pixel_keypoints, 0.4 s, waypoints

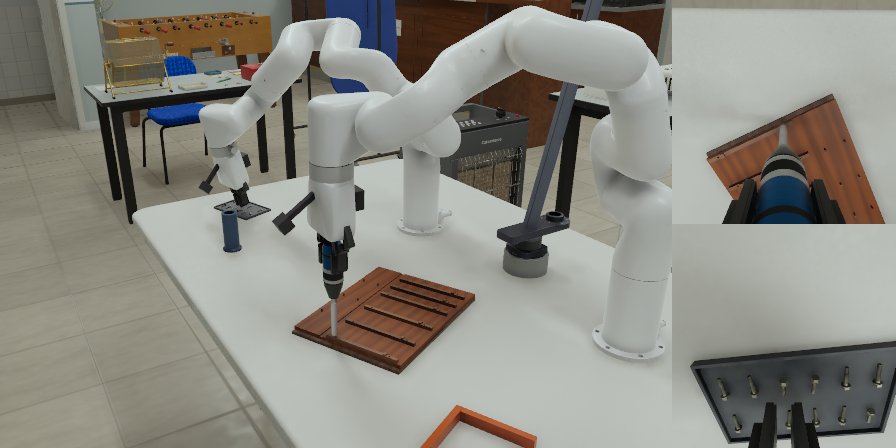R -275 -78 1871, 21 83 52, -65 -28 70, 10. L -6 55 1148, 1 91 42, -48 -36 80, 37. Camera 688, -3 -92 -39

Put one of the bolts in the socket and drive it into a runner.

L495457502490542499503557506
